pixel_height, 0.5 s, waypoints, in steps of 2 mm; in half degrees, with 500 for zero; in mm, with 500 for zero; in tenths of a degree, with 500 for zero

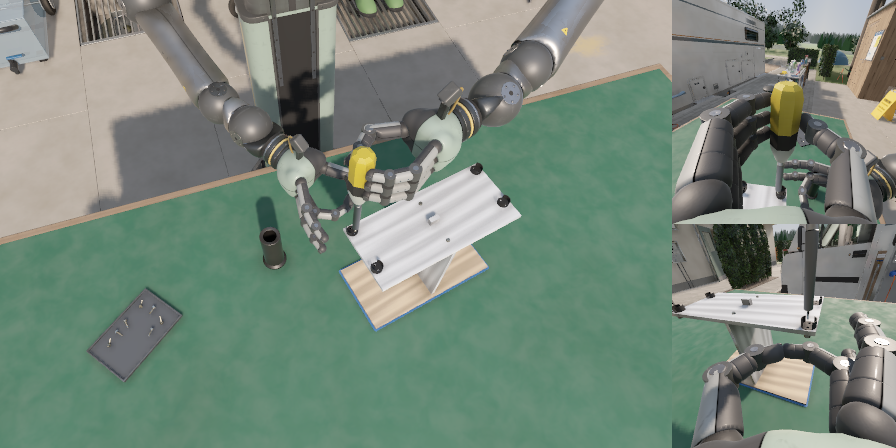R 37 685 413, 76 13 -64, -65 1 -76, 0, tips 0 -8 128, 23 78 145, 0 5 130, -23 77 145. L 50 511 367, -83 -1 -56, -56 0 83, 27, tips 0 24 144, 23 -20 146, 0 -20 146, -23 -20 147. Base. Camera 1634, 2 87 49, 100 -2 0

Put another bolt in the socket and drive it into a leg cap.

R349208475t500504498i500500500m500492496r500500500 L363174559500500500485t500475490i500513496m500515494r500516495 B500500500
